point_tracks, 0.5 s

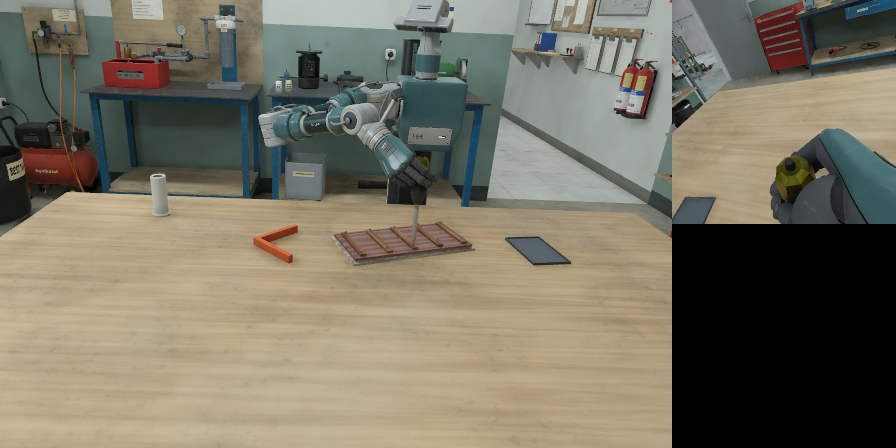R 215 -101 1155, 76 58 27, 0 42 -91, 0, tips 14 40 122, 21 50 123, 5 50 123, -10 44 55, -22 42 51. Base. Camera 527, 4 -92 -38
0: (390.8, 145.4, 1.122)
1: (428.8, 177.0, 1.164)
2: (430.2, 180.0, 1.146)
3: (0.014, 0.040, 0.122)
4: (0.021, 0.050, 0.123)
5: (0.005, 0.050, 0.123)
6: (-0.010, 0.044, 0.055)
7: (-0.022, 0.042, 0.051)
base: (0.000, 0.000, 0.000)

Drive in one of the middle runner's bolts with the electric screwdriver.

0: (390.8, 145.0, 1.122)
1: (428.7, 176.6, 1.163)
2: (430.2, 179.7, 1.145)
3: (0.014, 0.069, 0.107)
4: (0.019, 0.035, 0.116)
5: (0.005, 0.036, 0.114)
6: (-0.010, 0.042, 0.057)
7: (-0.021, 0.041, 0.051)
